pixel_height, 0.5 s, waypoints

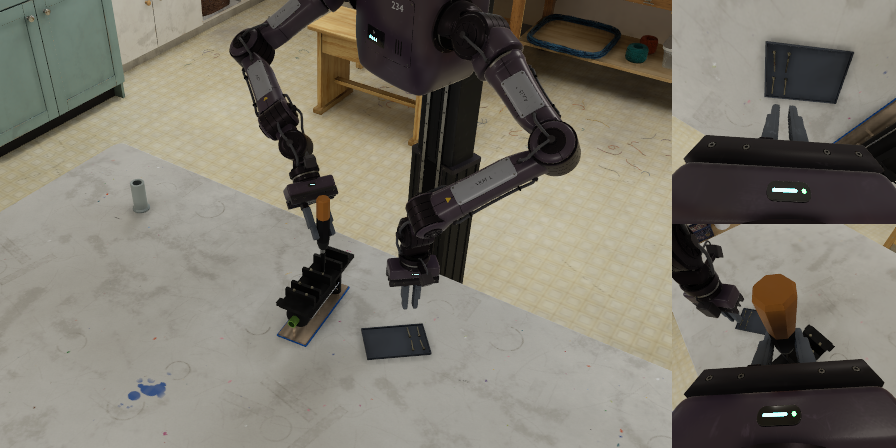R -15 1093 1394, 31 65 -70, -91 0 -40, 28. L 184 1246 1332, 0 100 0, -99 0 -14, 12. Base. Camera 1332, 1 61 79, 100 -1 0

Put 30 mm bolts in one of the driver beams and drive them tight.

R322232236500500500473 L409302085500500500500 B500500500
